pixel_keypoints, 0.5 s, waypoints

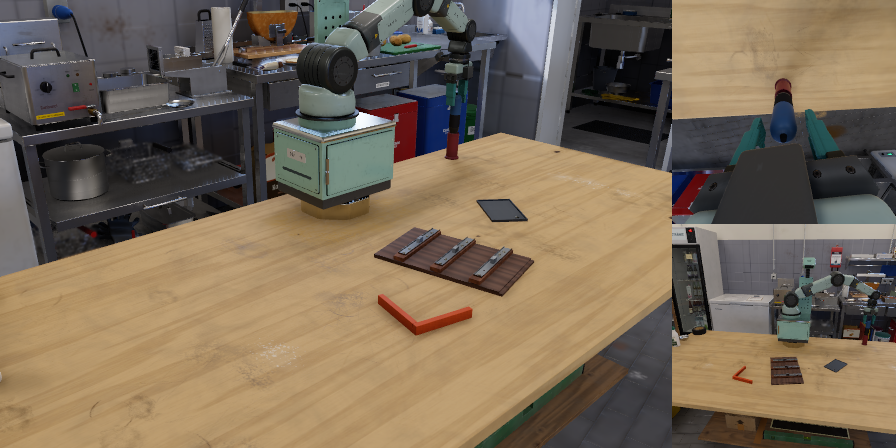R 398 -410 2085, 0 92 39, -66 29 -69, 58. Camera 647, 0 -92 -40

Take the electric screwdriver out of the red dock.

R620276507622329505612333509
